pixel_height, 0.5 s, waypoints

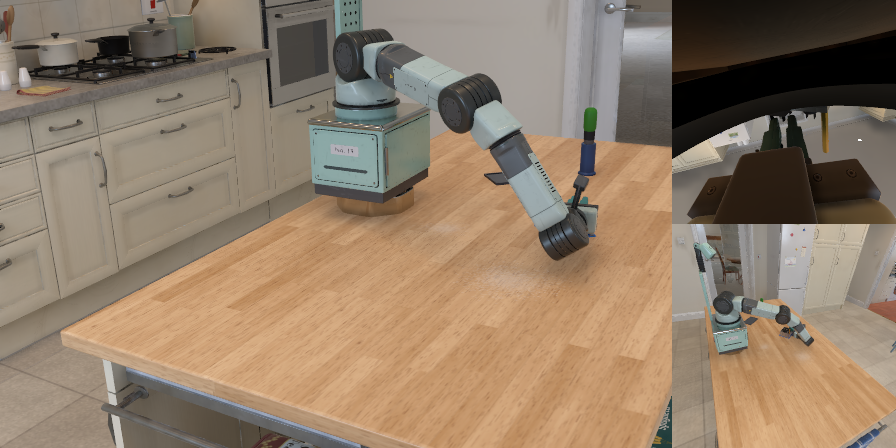R 506 567 1640, 40 2 92, -92 0 40, 12. Camera 642, -1 34 94, 100 4 0

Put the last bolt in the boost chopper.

R578202076500500500498
